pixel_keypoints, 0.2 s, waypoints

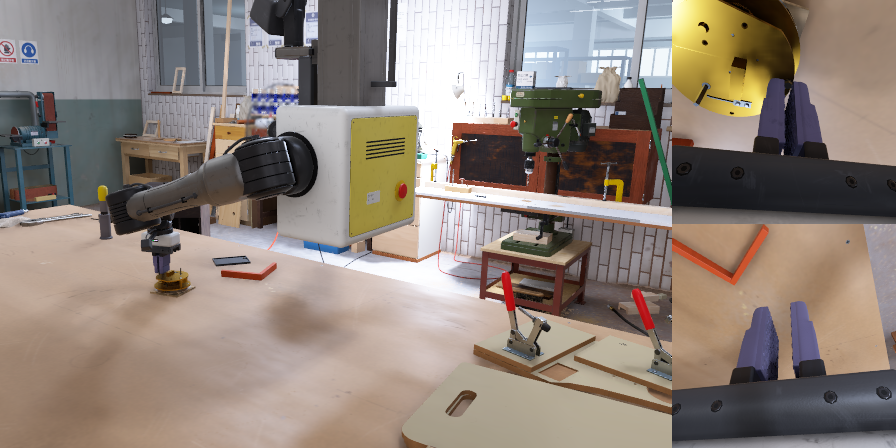R -173 -117 1856, 3 99 15, 83 -11 55, 14. L -496 125 1674, -2 98 22, -96 -7 26, 5. Base. Camera 557, 1 -98 -22

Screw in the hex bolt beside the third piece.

R443387500 L325502498325562503331566494 B500500500
